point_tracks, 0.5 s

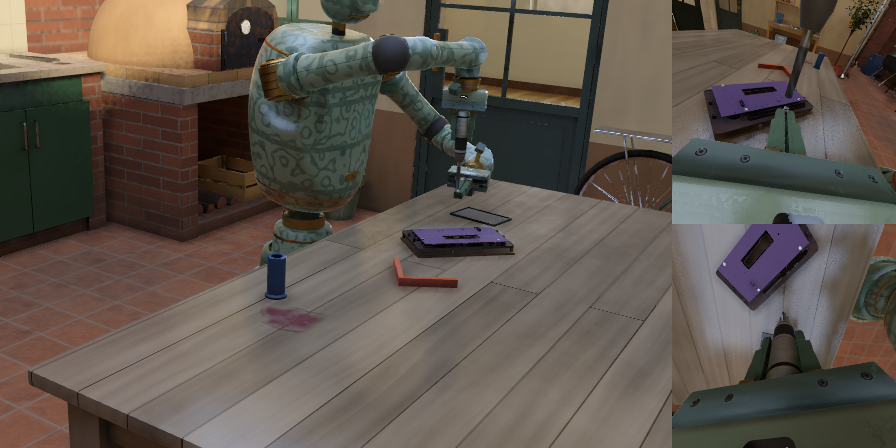R 327 -229 2179, -4 95 30, -97 -11 23, 31. L 331 -81 2251, -40 46 -79, -92 -17 37, 2. Base. Camera 692, 5 -95 -30
0: (464.6, 89.1, 2.143)
1: (470.4, 136.1, 2.173)
2: (450.8, 134.3, 2.185)
10: (470.2, 174.2, 2.346)
11: (454.1, 192.1, 2.255)
12: (461.9, 193.4, 2.247)
base: (0.000, 0.000, 0.000)

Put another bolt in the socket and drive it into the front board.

0: (464.6, 88.7, 2.142)
1: (468.5, 135.5, 2.174)
2: (452.6, 134.1, 2.184)
10: (469.0, 176.4, 2.337)
11: (453.0, 194.5, 2.246)
12: (460.2, 195.6, 2.239)
